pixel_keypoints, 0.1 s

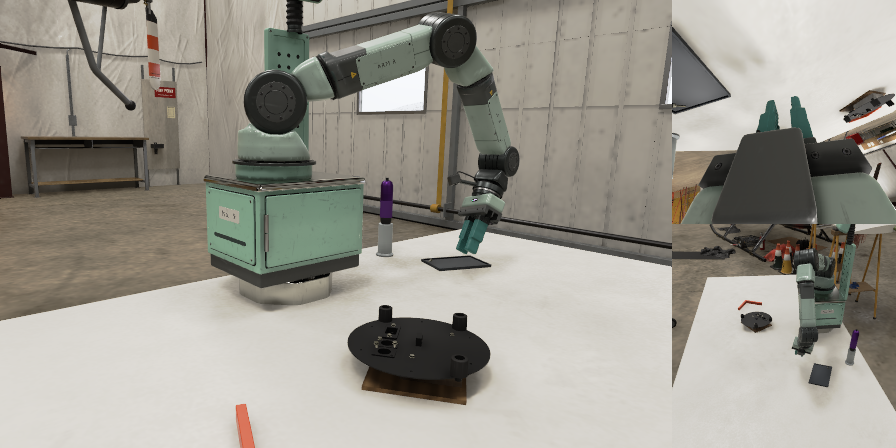R 299 52 1107, -39 90 -20, 38 -4 -92, 21. Camera 1091, 2 -98 -19

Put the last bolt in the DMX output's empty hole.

R637463538615529533627530536
